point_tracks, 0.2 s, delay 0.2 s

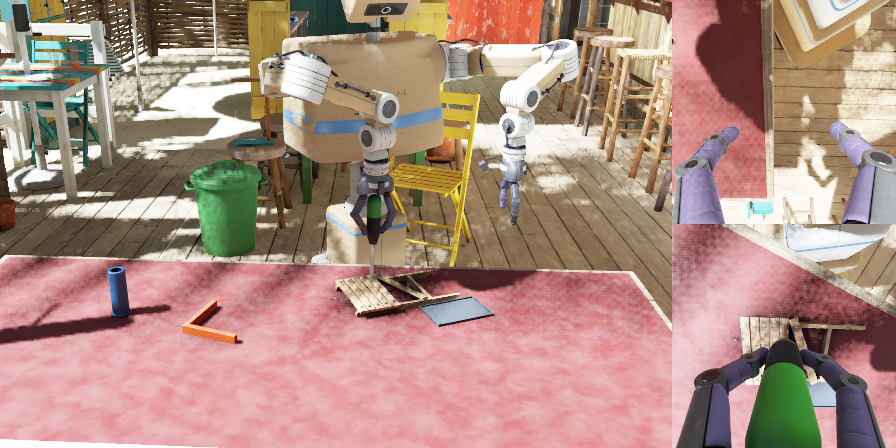R 92 12 1771, -2 92 39, 94 -11 31, 28, tips 0 -23 145, 0 22 146. L 457 -34 1906, 0 93 37, -1 -37 93, 100, tips 0 58 146, 0 -58 147. Base. Camera 828, 0 -93 -37
0: (374.5, 181.9, 1.725)
1: (363.3, 229.1, 1.763)
2: (381.4, 226.9, 1.779)
3: (0.000, -0.023, 0.145)
4: (0.000, 0.022, 0.146)
10: (511.7, 166.7, 1.862)
11: (502.2, 202.3, 1.962)
12: (512.9, 218.3, 1.851)
13: (0.000, 0.058, 0.146)
14: (0.000, -0.058, 0.147)
base: (0.000, 0.000, 0.000)

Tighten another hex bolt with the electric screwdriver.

0: (374.3, 183.0, 1.726)
1: (365.9, 229.7, 1.767)
2: (378.3, 228.2, 1.778)
3: (0.000, 0.005, 0.133)
4: (0.000, -0.017, 0.125)
10: (511.6, 166.7, 1.862)
11: (502.2, 202.2, 1.962)
12: (512.8, 218.3, 1.851)
13: (0.000, 0.059, 0.146)
